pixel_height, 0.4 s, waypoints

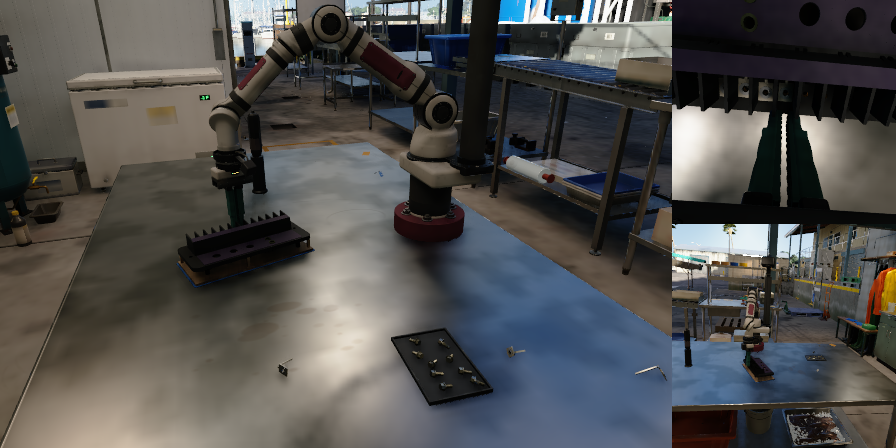R -233 424 986, 0 100 0, -83 0 -55, 4. Camera 480, -1 40 92, 100 2 0

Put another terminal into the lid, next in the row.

R233206099499499500508
